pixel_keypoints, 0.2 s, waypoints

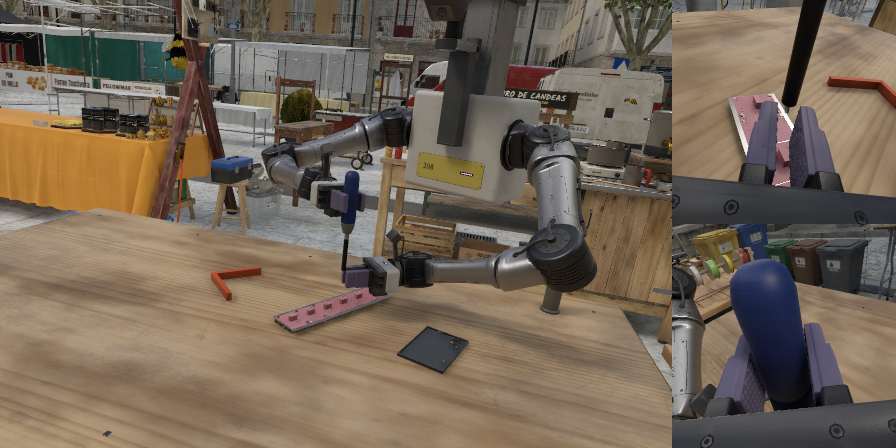R 33 -46 1002, 49 27 -83, -87 7 -49, 32. L 29 119 1062, -94 4 -33, -33 -29 90, 14. Base. Camera 501, 9 -96 -28

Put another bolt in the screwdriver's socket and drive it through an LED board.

R488451500519468493510469508 L570567500519579509524588508 B500500500
